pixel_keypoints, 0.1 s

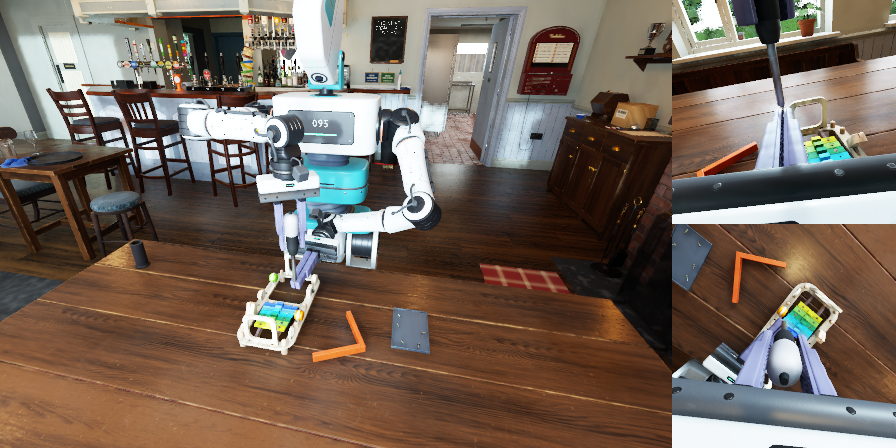R -103 44 757, 0 89 45, -95 13 -27, 34. L -101 150 824, -32 58 -75, -95 -15 28, 2. Base. Camera 644, 1 -89 -45

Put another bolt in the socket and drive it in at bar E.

R453457501465526499446530503 L477540500457584498463585501
